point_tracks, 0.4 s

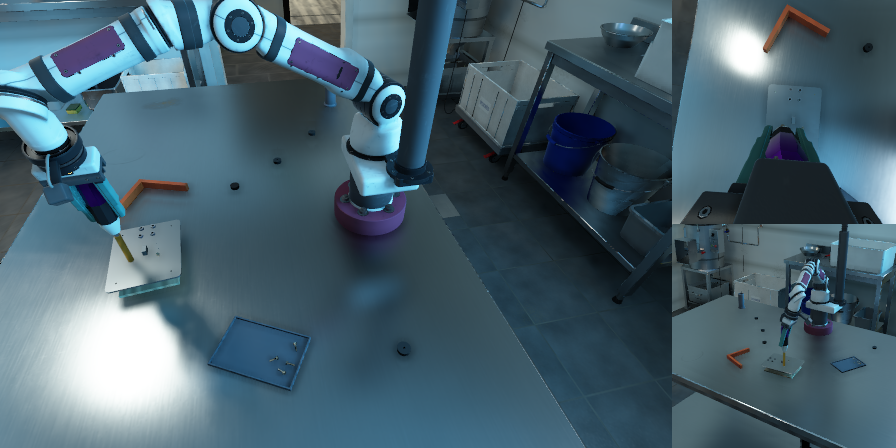R -406 -21 645, -8 54 84, 96 -19 22, 33. Camera 588, 0 -73 -68
0: (68.8, 165.6, 0.545)
1: (88.0, 214.0, 0.640)
2: (120.9, 208.4, 0.651)

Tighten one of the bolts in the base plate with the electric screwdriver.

0: (70.4, 168.0, 0.548)
1: (92.3, 215.3, 0.644)
2: (119.0, 210.7, 0.653)
